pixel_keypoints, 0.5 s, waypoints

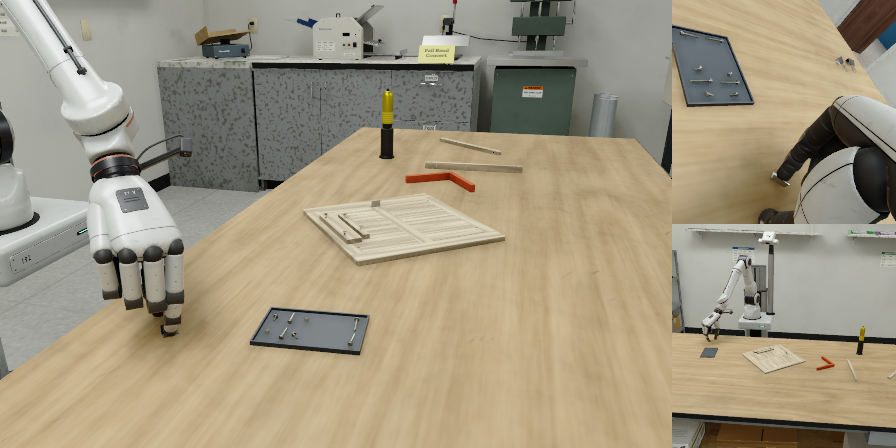R -241 124 791, 1 94 34, 52 28 -80, 20, tips 22 38 177, 21 96 179, 9 62 105, -14 57 94, -30 56 84. Base. Camera 1167, -1 -94 -34

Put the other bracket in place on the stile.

R311499479320618471327631474t500500500i500500500m500500500r500500500l500500500
